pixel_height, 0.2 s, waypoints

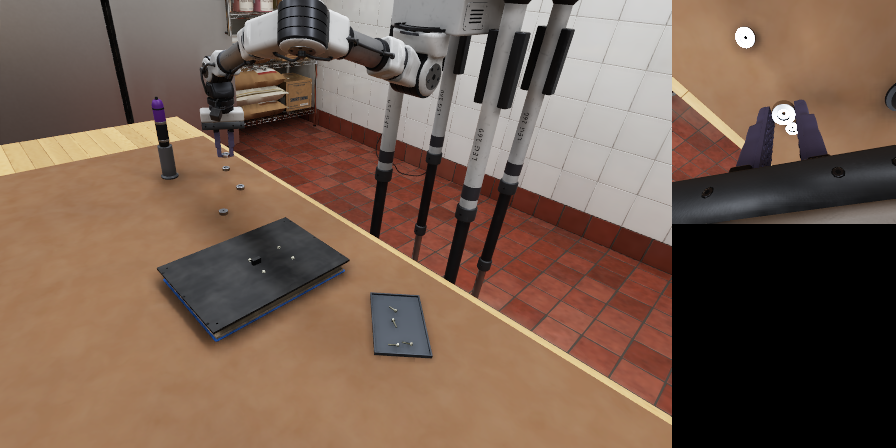R -289 444 1080, -1 100 0, -95 0 -31, 22. Base. Camera 529, 3 52 85, 100 -6 0

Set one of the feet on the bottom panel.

R231158086500500499493 B500500500
